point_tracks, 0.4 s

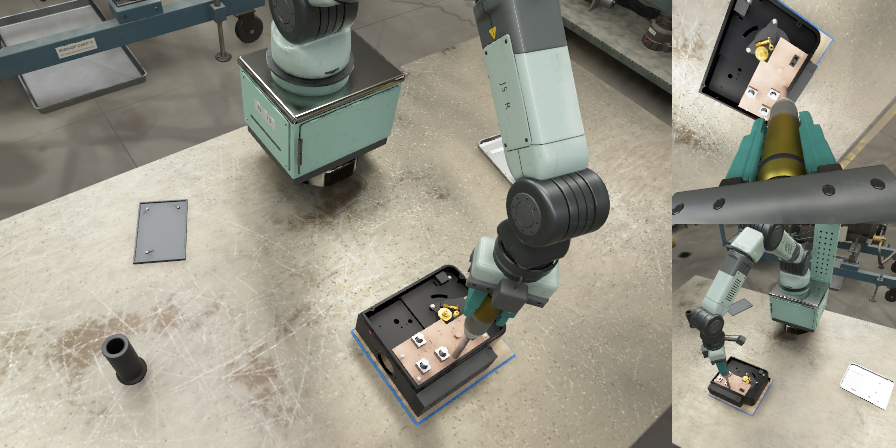R 206 116 686, -8 60 80, 96 26 -11, 33. Camera 829, 8 -60 -80
0: (517.7, 260.2, 0.590)
1: (466.3, 302.3, 0.689)
2: (505.0, 313.3, 0.683)

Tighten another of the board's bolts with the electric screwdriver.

0: (518.7, 257.5, 0.587)
1: (470.7, 301.4, 0.684)
2: (502.4, 310.3, 0.680)
